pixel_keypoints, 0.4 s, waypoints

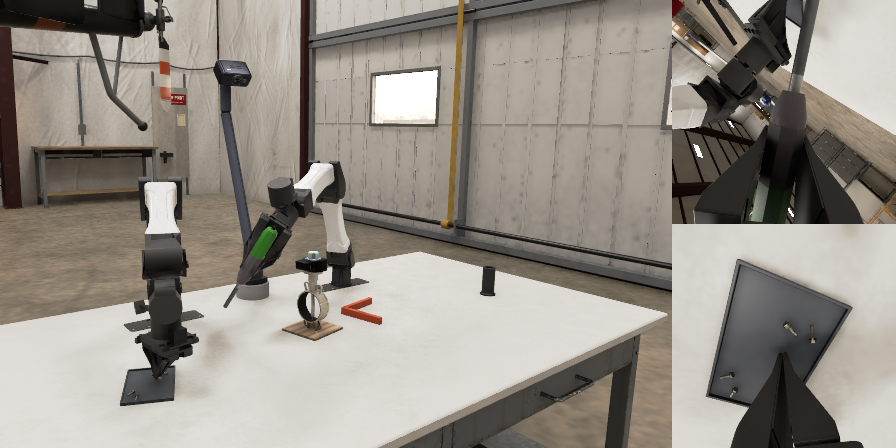R -360 298 1108, -1 99 16, 66 -11 74, 1. L -193 97 1231, -28 48 -83, 84 54 3, 30. Camera 511, 2 -99 -17

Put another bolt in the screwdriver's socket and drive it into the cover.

R317635499318722501324718499 L433523500421570500406556500
